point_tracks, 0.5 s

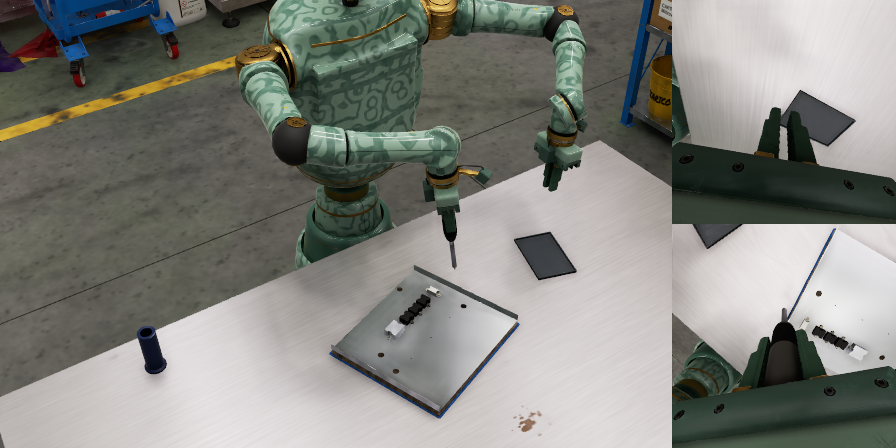R 247 -7 1812, 19 71 68, 1 69 -72, 29. L 520 -97 2022, -4 81 59, 49 53 -69, 10. Base. Camera 1380, -5 -77 -64
0: (443.1, 178.6, 1.730)
1: (447.4, 211.8, 1.830)
2: (449.8, 227.5, 1.794)
10: (559.1, 140.1, 1.952)
11: (553.6, 186.0, 2.012)
12: (545.3, 179.9, 2.033)
base: (0.000, 0.000, 0.000)

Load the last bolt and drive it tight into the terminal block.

0: (429.1, 190.4, 1.740)
1: (428.1, 230.4, 1.825)
2: (428.9, 236.5, 1.810)
10: (554.6, 132.7, 1.951)
11: (553.5, 177.1, 2.017)
12: (545.2, 171.0, 2.038)
